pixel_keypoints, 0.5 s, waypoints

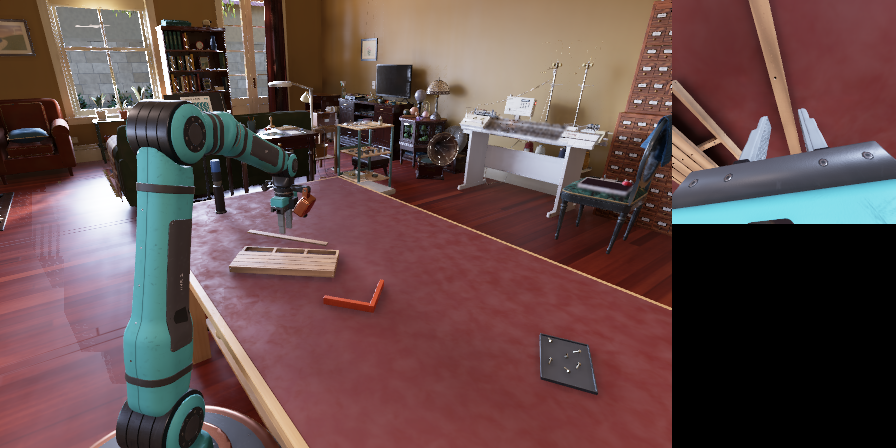R -175 12 1371, 0 92 38, 36 -36 86, 40. Base. Camera 578, 0 -92 -38

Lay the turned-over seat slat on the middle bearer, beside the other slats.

R448466508446518512453510505
